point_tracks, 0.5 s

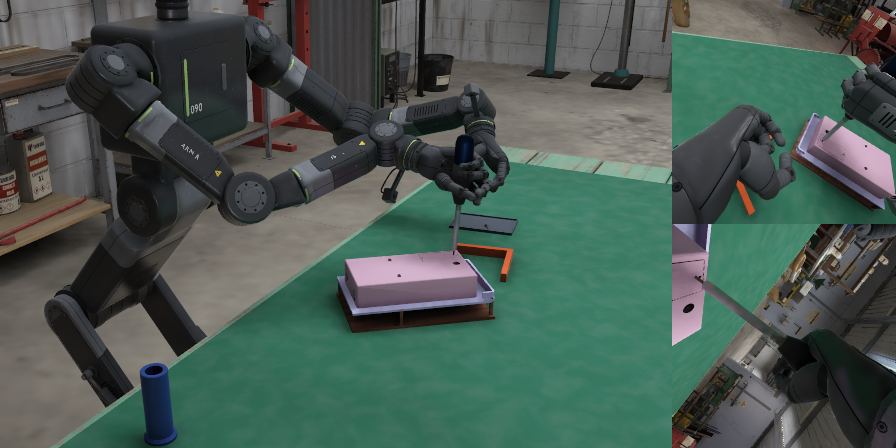R 248 -50 1466, 27 47 -84, 95 3 32, 0, tips 16 43 122, 23 53 125, 6 52 123, -10 37 75, -23 36 72. L 282 -74 1672, -55 78 -31, -79 -36 50, 2, tips 17 -34 106, 18 -60 108, 7 -43 74, -10 -40 66, -21 -39 59. Base. Camera 719, -1 -93 -37
0: (447.0, 168.0, 1.567)
1: (467.6, 195.1, 1.463)
2: (477.5, 195.5, 1.469)
3: (0.016, 0.043, 0.122)
4: (0.023, 0.053, 0.125)
5: (0.006, 0.052, 0.123)
6: (-0.010, 0.037, 0.075)
7: (-0.023, 0.036, 0.072)
10: (500.5, 143.1, 1.709)
11: (467.5, 185.1, 1.678)
12: (477.0, 188.7, 1.666)
13: (0.017, -0.034, 0.106)
14: (0.018, -0.060, 0.108)
15: (0.007, -0.043, 0.074)
16: (-0.010, -0.040, 0.066)
17: (-0.021, -0.039, 0.059)
base: (0.000, 0.000, 0.000)

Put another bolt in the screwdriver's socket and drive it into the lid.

0: (447.6, 162.9, 1.566)
1: (468.3, 190.2, 1.462)
2: (478.2, 190.7, 1.468)
3: (0.016, 0.047, 0.121)
4: (0.022, 0.048, 0.124)
5: (0.006, 0.050, 0.122)
6: (-0.010, 0.040, 0.065)
7: (-0.021, 0.039, 0.059)
10: (500.5, 143.2, 1.708)
11: (467.5, 185.1, 1.677)
12: (477.2, 188.8, 1.666)
13: (0.017, -0.033, 0.106)
